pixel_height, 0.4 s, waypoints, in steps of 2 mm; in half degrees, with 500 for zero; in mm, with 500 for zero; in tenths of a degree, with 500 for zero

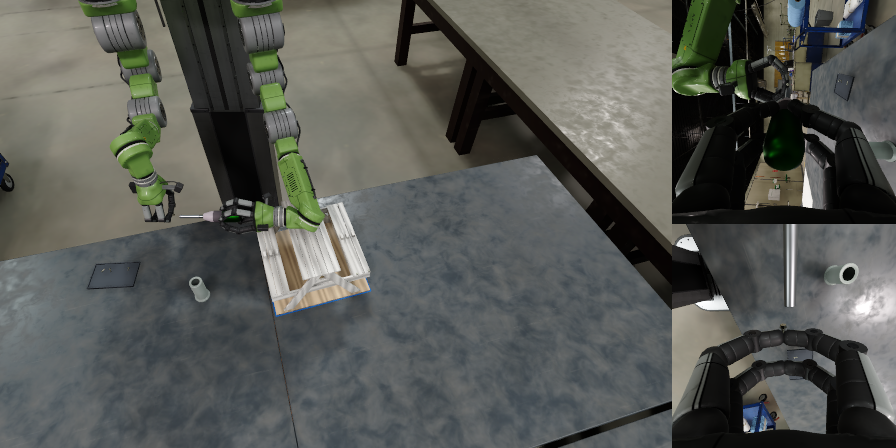R -503 910 753, 0 100 0, 1 0 -100, 0, tips 19 -7 130, 18 6 130, -18 5 129, -18 -5 129. L -327 902 745, -100 -5 -3, -5 100 0, 7, tips 21 11 142, 18 -13 143, -18 -8 142, -18 13 143. Base. Camera 1909, 0 78 62, 100 0 0

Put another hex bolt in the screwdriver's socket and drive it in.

R164215500t500513491i500478481m500481486r500519486 L218213504500500500493t497486491i500527485m500522486r500472484 B500500500
